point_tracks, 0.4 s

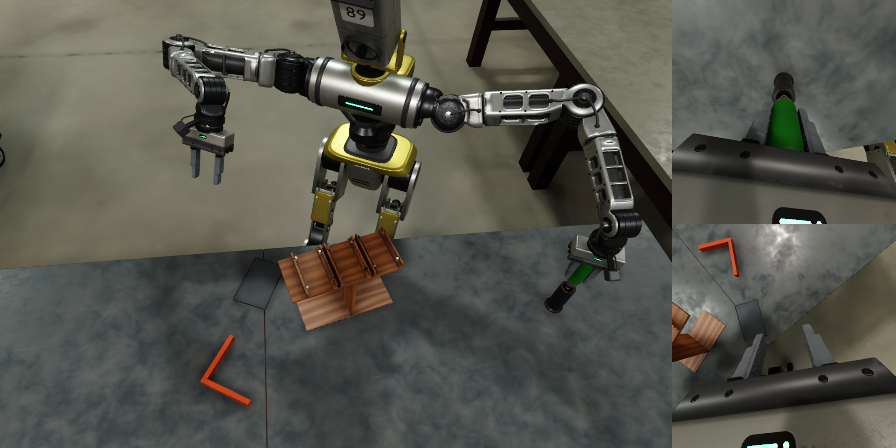R -319 -119 1124, -18 87 46, -93 -30 20, 50. L 610 130 1153, -3 62 78, -94 -29 20, 33. Base. Camera 1880, 3 -62 -78
0: (208.1, 127.7, 1.069)
1: (218.0, 178.8, 1.117)
2: (193.1, 170.8, 1.131)
10: (599.8, 246.9, 1.059)
11: (565.9, 271.3, 1.158)
12: (587.9, 277.9, 1.147)
base: (0.000, 0.000, 0.000)

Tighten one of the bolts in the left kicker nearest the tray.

0: (207.9, 127.6, 1.070)
1: (217.9, 178.6, 1.118)
2: (193.0, 170.7, 1.132)
10: (615.5, 226.5, 1.002)
11: (585.5, 256.1, 1.098)
12: (594.3, 258.7, 1.094)
